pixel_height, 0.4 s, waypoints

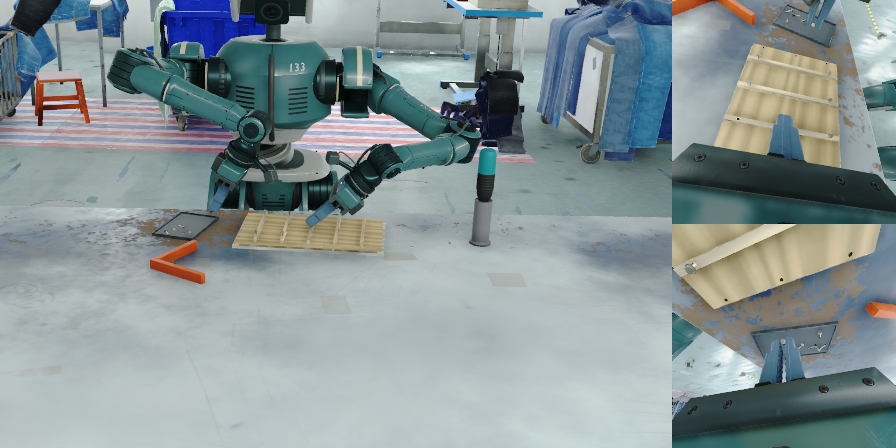R -247 651 1834, -43 90 10, -17 2 -98, 6. L -32 665 1793, -73 68 5, 7 1 100, 0. Base. Camera 705, 1 35 94, 100 -3 0

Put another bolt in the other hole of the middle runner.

R248204072493496442494 L311221037500500499500
